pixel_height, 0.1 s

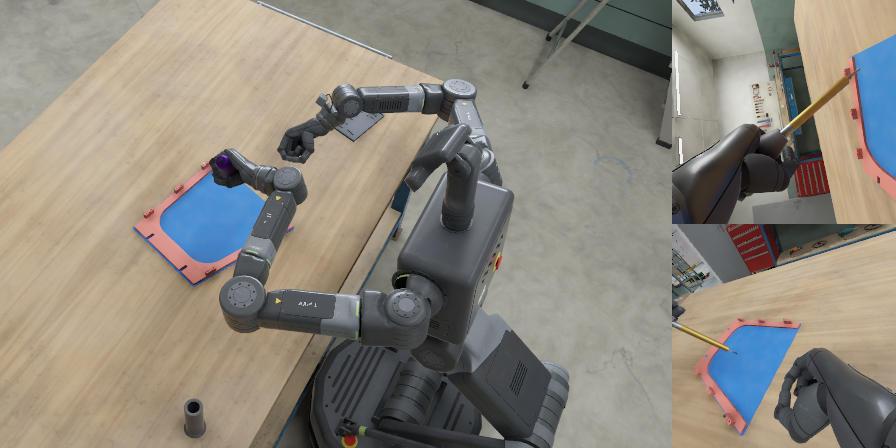R 67 1535 1304, -18 59 -79, -85 32 43, 0, tips 18 42 103, 20 53 104, 6 44 70, -10 40 63, -21 39 57. L -135 1421 1144, -87 46 -17, 28 19 -94, 0, tips 35 -62 103, 19 -36 71, 5 -34 71, -9 -29 68, -21 -28 66. Base. Camera 1631, 10 80 59, 99 -12 0

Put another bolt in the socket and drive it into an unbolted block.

R303153093509527489500t499494503i499505504m500500503r500500502l500500502 L190165212487513510500t499498499i502492485m500489484r499487482l499489482 B500500500
